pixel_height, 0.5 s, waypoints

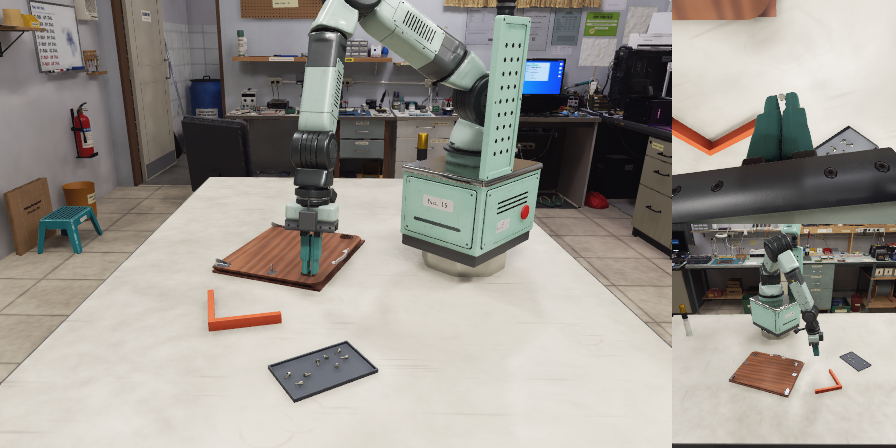R -47 404 907, -4 98 -17, 98 0 -18, 6. Camera 487, 0 33 94, 100 -1 0

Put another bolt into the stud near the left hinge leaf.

R307233077526542490501
